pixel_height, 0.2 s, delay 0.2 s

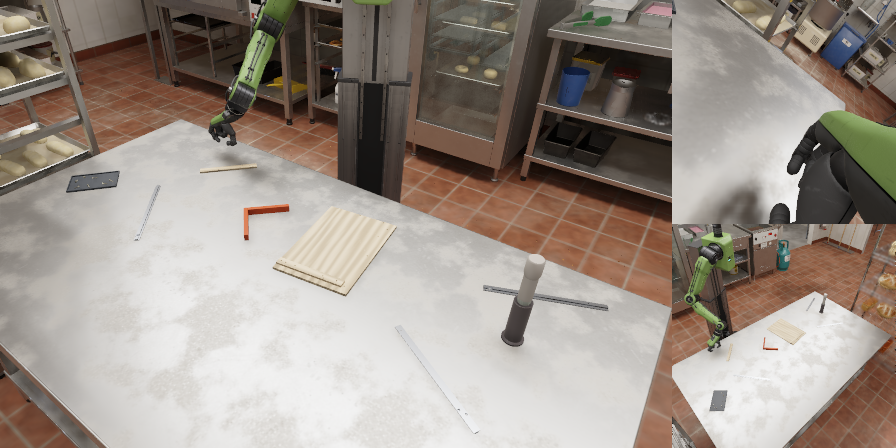R -388 808 1567, 1 100 0, -83 1 56, 19, tips 17 23 106, 17 71 108, 6 43 74, -10 40 66. Base. Camera 845, 0 59 81, 100 0 0

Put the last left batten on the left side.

R223148041501534503500t500500500i500500500m500500500r500500500
